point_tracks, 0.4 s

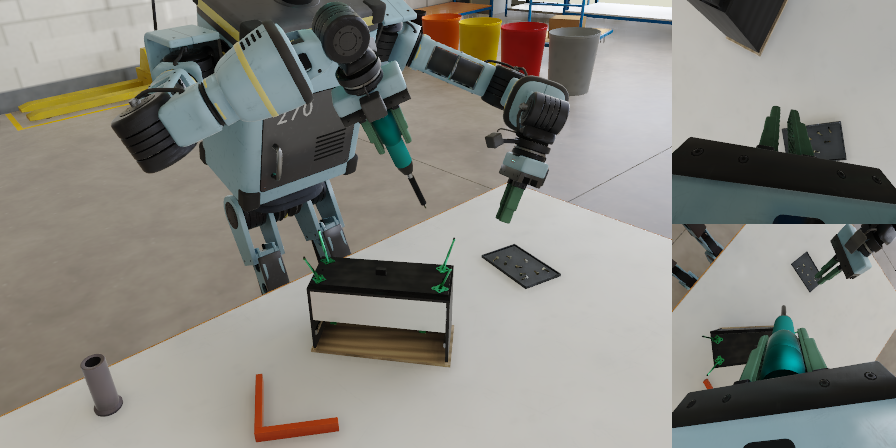R 94 -139 940, 42 64 65, 90 -36 -23, 36. L 334 -17 1129, -31 93 21, -4 -23 97, 12. Base. Camera 716, -7 -88 -48
0: (363.4, 81.2, 0.863)
1: (375.9, 145.8, 0.947)
2: (407.5, 132.3, 0.934)
10: (526.1, 157.0, 1.104)
11: (500.7, 212.8, 1.144)
12: (506.0, 216.3, 1.113)
base: (0.000, 0.000, 0.000)

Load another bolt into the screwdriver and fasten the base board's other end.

0: (333.4, 69.0, 0.860)
1: (347.1, 138.8, 0.930)
2: (359.0, 135.6, 0.928)
10: (535.3, 179.7, 1.118)
11: (521.2, 234.2, 1.172)
12: (517.6, 237.8, 1.145)
